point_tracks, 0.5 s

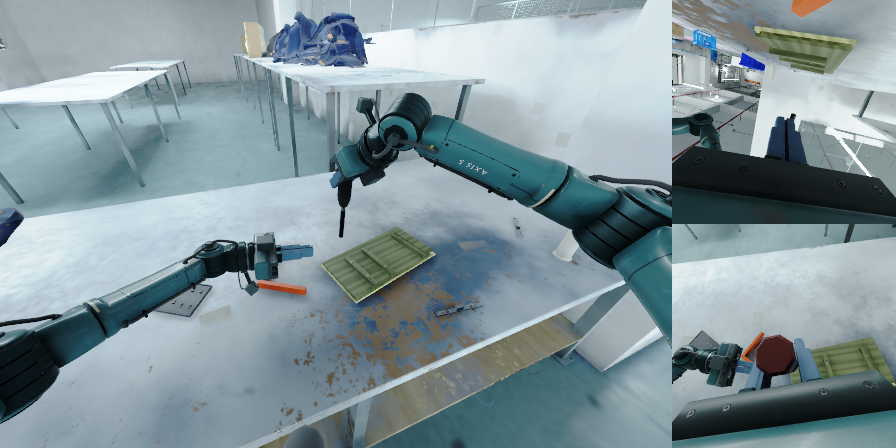R 14 -96 547, -40 24 88, 82 -33 46, 30. L -67 64 603, 96 -7 28, -27 -55 79, 2. Base. Camera 1288, 0 -82 -57
0: (371.0, 151.7, 0.441)
1: (332.0, 181.5, 0.535)
2: (350.6, 175.9, 0.558)
10: (253.8, 255.1, 0.569)
11: (305.9, 247.1, 0.611)
12: (307.6, 252.8, 0.594)
base: (0.000, 0.000, 0.000)

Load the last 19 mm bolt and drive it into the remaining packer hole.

0: (330.1, 143.7, 0.409)
1: (304.8, 179.5, 0.509)
2: (313.5, 177.0, 0.518)
10: (253.7, 255.1, 0.569)
11: (305.9, 247.2, 0.611)
12: (307.4, 252.7, 0.594)
